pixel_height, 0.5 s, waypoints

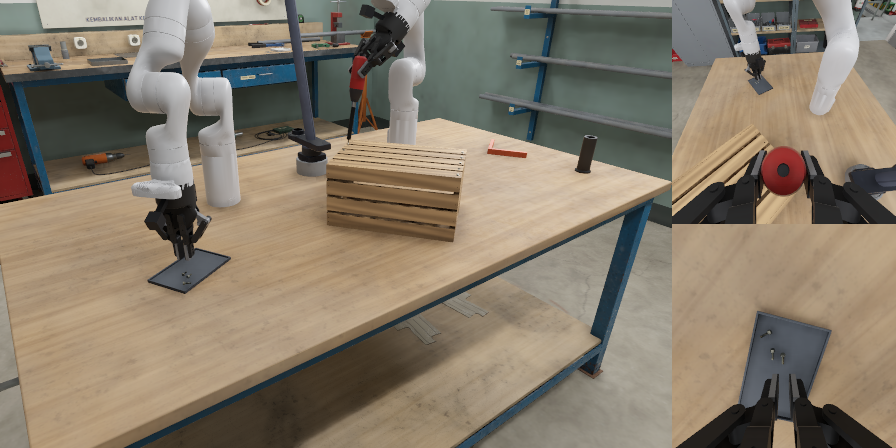R -308 476 859, 0 100 0, -98 0 18, 11. L 63 179 1247, -62 70 -37, -50 1 87, 37. Camera 534, 0 44 90, 100 0 0

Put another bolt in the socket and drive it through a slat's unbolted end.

L358068352501500497490
